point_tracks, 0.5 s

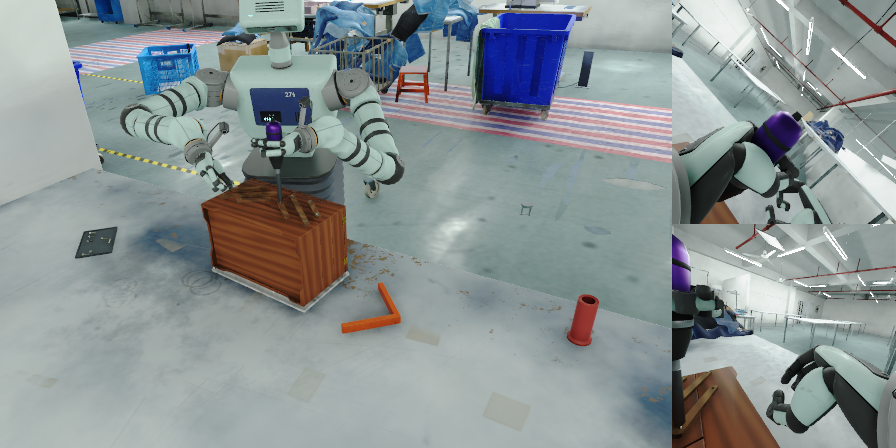R -238 -75 1157, 67 73 11, -10 24 -96, 4, tips 15 27 91, 15 52 91, 6 36 62. L -184 -176 1136, -99 5 -13, -14 -50 85, 0, tips 11 -37 96, 17 -27 97, 5 -37 69. Base. Camera 750, -4 -87 -49
0: (191.8, 150.0, 1.144)
1: (230.9, 188.8, 1.169)
2: (227.7, 190.7, 1.146)
3: (0.015, 0.027, 0.091)
4: (0.015, 0.052, 0.091)
5: (0.006, 0.036, 0.062)
10: (306.0, 141.8, 1.152)
11: (251.8, 141.9, 1.145)
12: (251.9, 145.3, 1.128)
13: (0.011, -0.037, 0.096)
14: (0.017, -0.027, 0.097)
15: (0.005, -0.037, 0.069)
base: (0.000, 0.000, 0.000)

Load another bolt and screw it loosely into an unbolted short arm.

0: (191.8, 150.3, 1.144)
1: (231.0, 189.1, 1.169)
2: (227.7, 191.0, 1.145)
10: (308.4, 143.4, 1.149)
11: (254.1, 143.6, 1.141)
12: (254.2, 147.0, 1.124)
13: (0.025, -0.052, 0.090)
14: (0.021, -0.008, 0.082)
15: (0.005, -0.036, 0.062)
